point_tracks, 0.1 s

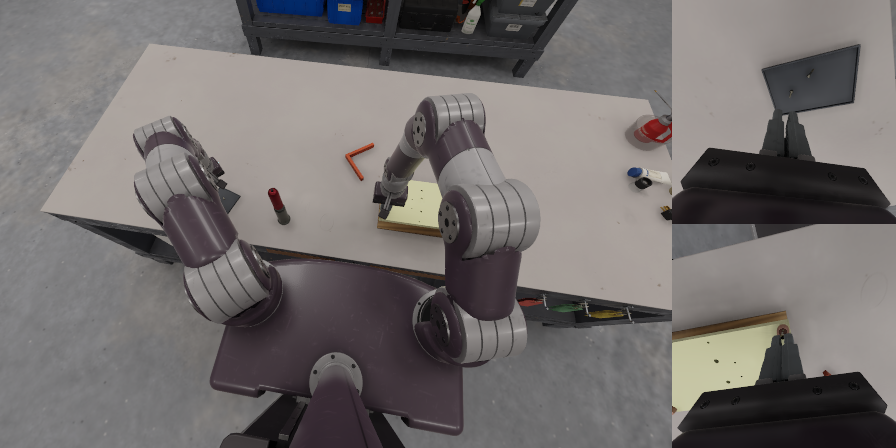R 160 -49 903, 0 41 91, -99 -14 7, 5. L -432 -141 994, -7 29 95, -77 59 -24, 8. Base. Camera 940, 0 -40 -92
0: (390.5, 189.1, 0.794)
1: (387.6, 208.6, 0.902)
2: (380.1, 207.6, 0.904)
10: (202.7, 168.1, 0.879)
11: (212.1, 186.2, 0.991)
12: (219.0, 181.9, 0.997)
base: (0.000, 0.000, 0.000)

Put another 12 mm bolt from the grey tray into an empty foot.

0: (390.7, 189.1, 0.794)
1: (387.0, 208.6, 0.903)
2: (380.9, 207.7, 0.904)
10: (205.3, 174.0, 0.909)
11: (213.0, 190.5, 1.021)
12: (219.9, 186.2, 1.028)
